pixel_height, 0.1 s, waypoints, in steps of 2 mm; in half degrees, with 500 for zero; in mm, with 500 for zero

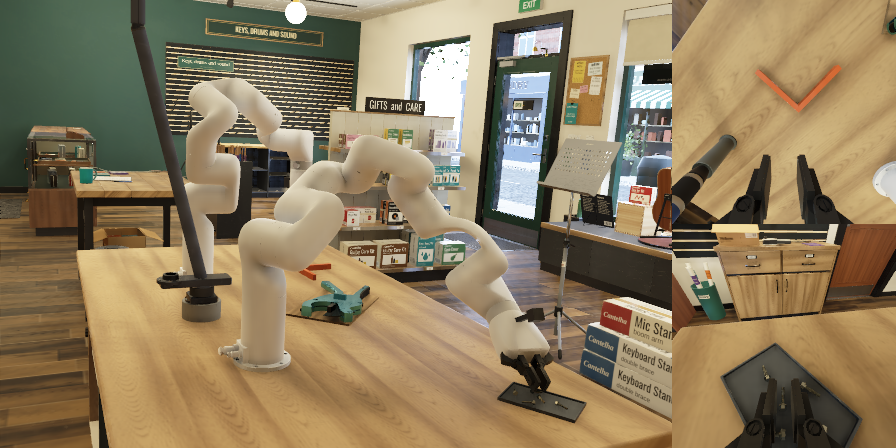R 430 490 1170, 21 47 -86, -97 -1 -25, 14. L -109 330 2128, 0 100 0, -33 0 -94, 26. Camera 1293, 1 17 99, 100 -6 0

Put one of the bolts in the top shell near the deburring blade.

R535379398498500499501 L298211481
